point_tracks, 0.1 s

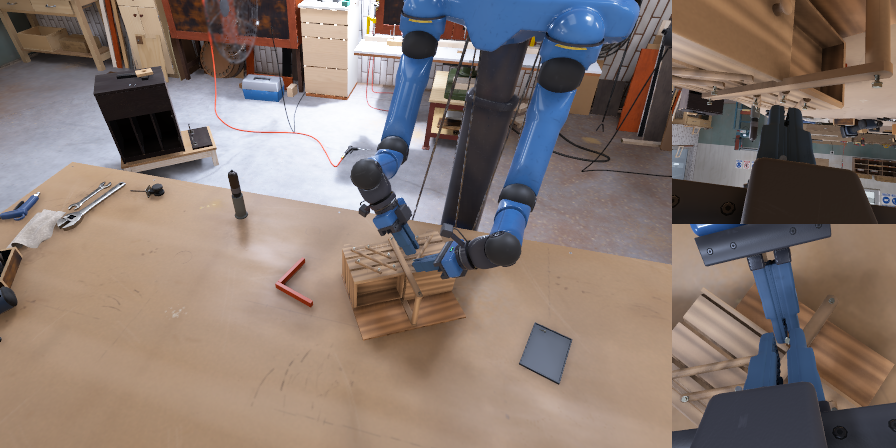R 192 60 1030, 53 82 23, -53 53 -66, 11. L 217 107 1045, -68 23 69, -52 52 -68, 2. Base. Camera 948, -1 -75 -67
0: (386.6, 207.9, 1.003)
1: (412.6, 243.2, 1.041)
2: (407.6, 250.1, 1.020)
10: (460.1, 256.1, 0.962)
11: (416.9, 266.6, 1.037)
12: (420.1, 261.7, 1.052)
base: (0.000, 0.000, 0.000)

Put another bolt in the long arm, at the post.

0: (386.6, 207.9, 1.003)
1: (412.6, 243.2, 1.041)
2: (407.5, 250.2, 1.020)
10: (456.2, 253.9, 0.966)
11: (413.0, 262.3, 1.042)
12: (416.0, 257.7, 1.056)
